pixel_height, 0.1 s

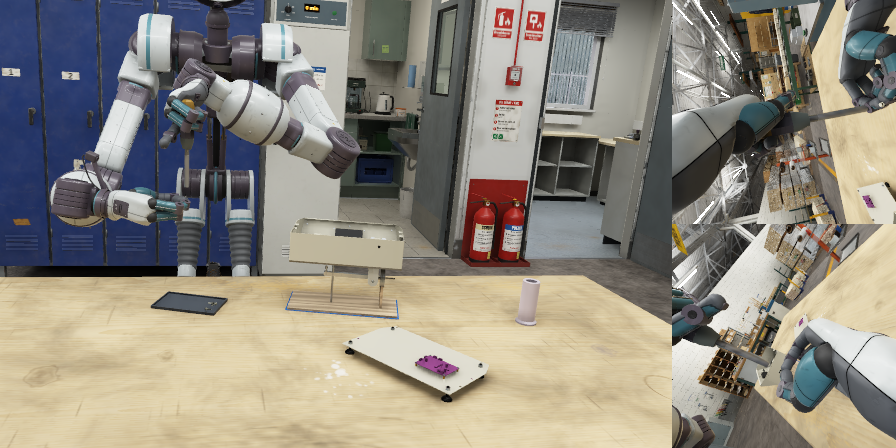R -321 304 1348, 83 2 56, 55 14 -82, 0, tips 24 49 133, 28 65 135, 9 55 82. L -267 133 1309, 70 42 -57, 59 11 80, 0, tips 84 -118 98, 31 -46 91, 8 -50 81. Base. Camera 532, 2 24 97, 100 -6 0

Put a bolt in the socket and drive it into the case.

R187202227500500500501t500502499i501497499m500500501 L208130399500500501500t499501501i501499496m500498495 B500500500
